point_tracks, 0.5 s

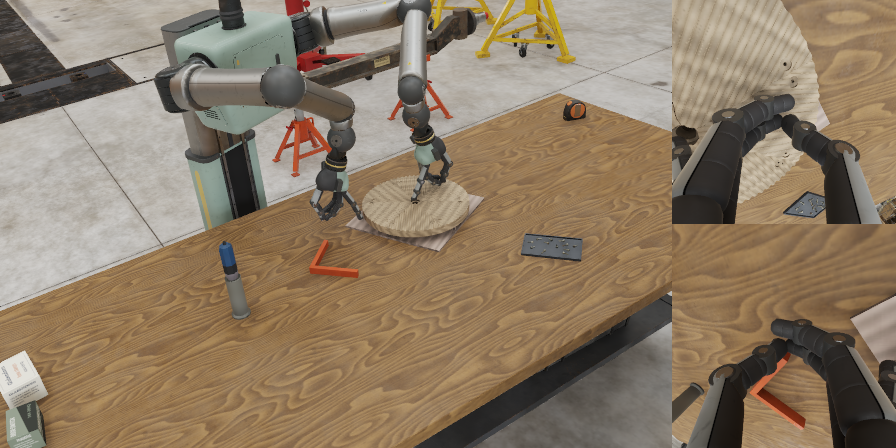R -32 -25 1867, -20 88 44, 92 1 39, 0, tips 0 -5 143, 23 -2 142, 0 8 147, -23 99 131. L 308 -132 1951, 38 72 58, 86 -51 7, 0, tips 0 6 144, 23 0 144, 0 -8 147, -23 -101 131. Base. Camera 1801, -11 -84 -53
0: (332.1, 175.4, 1.815)
1: (320.4, 214.0, 1.863)
2: (327.0, 214.2, 1.871)
3: (0.000, -0.005, 0.143)
4: (0.023, -0.002, 0.142)
5: (0.000, 0.008, 0.147)
6: (-0.023, 0.099, 0.131)
10: (427.4, 146.3, 1.881)
11: (442.4, 176.6, 1.951)
12: (436.6, 180.0, 1.950)
13: (0.000, 0.006, 0.144)
14: (0.023, 0.000, 0.144)
15: (0.000, -0.008, 0.147)
16: (-0.023, -0.101, 0.131)
base: (0.000, 0.000, 0.000)

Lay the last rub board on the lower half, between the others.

0: (331.9, 175.8, 1.815)
1: (319.3, 214.3, 1.862)
2: (327.7, 214.5, 1.872)
3: (0.000, -0.012, 0.145)
4: (0.023, 0.011, 0.146)
5: (0.000, 0.011, 0.146)
6: (-0.023, 0.102, 0.130)
10: (427.2, 143.9, 1.875)
11: (443.1, 173.8, 1.946)
12: (435.5, 178.3, 1.944)
13: (0.000, 0.013, 0.144)
14: (0.023, -0.011, 0.146)
15: (0.000, -0.011, 0.147)
16: (-0.023, -0.103, 0.129)
